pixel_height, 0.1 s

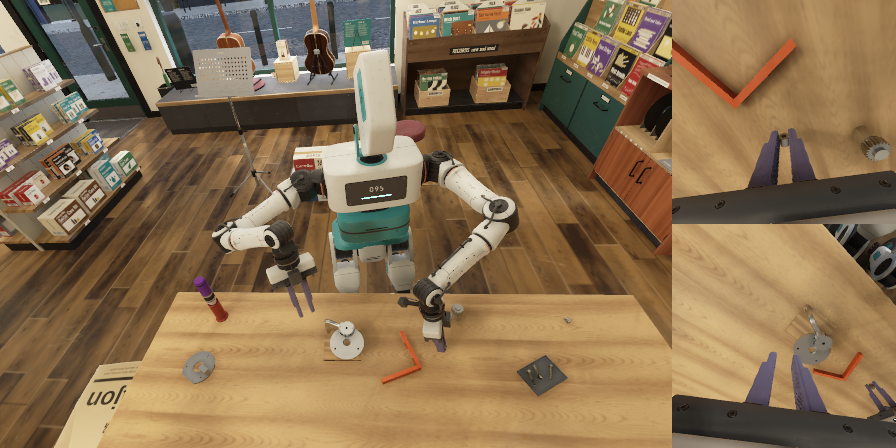R -172 807 517, 13 95 -27, 90 0 43, 25. L 233 989 477, 23 97 -11, 31 3 95, 15. Base. Camera 1038, -7 67 74, 99 10 0

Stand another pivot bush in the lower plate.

R305309232 L426342068502497524485 B500500500
